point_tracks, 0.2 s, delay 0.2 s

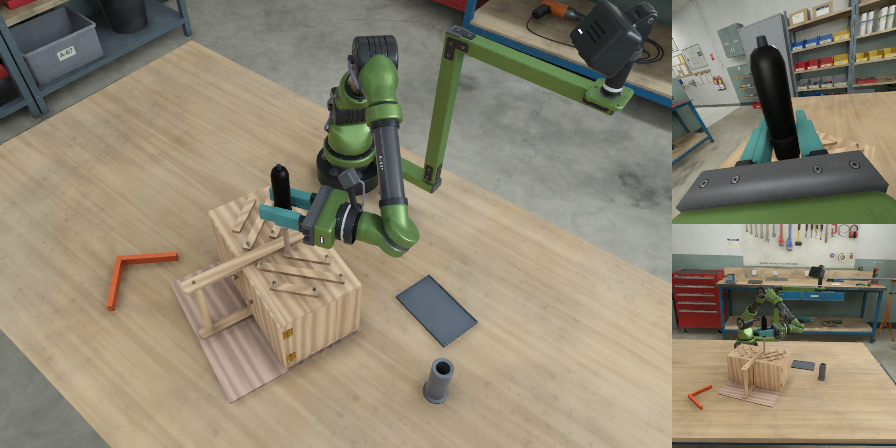R -109 -35 926, -95 -24 22, 32 -71 62, 34. Camera 1745, 0 -65 -76
0: (338.0, 219.3, 0.900)
1: (264.5, 213.7, 0.909)
2: (277.1, 191.6, 0.943)

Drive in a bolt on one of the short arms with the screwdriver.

0: (337.9, 221.2, 0.903)
1: (268.7, 208.3, 0.923)
2: (273.5, 200.0, 0.935)
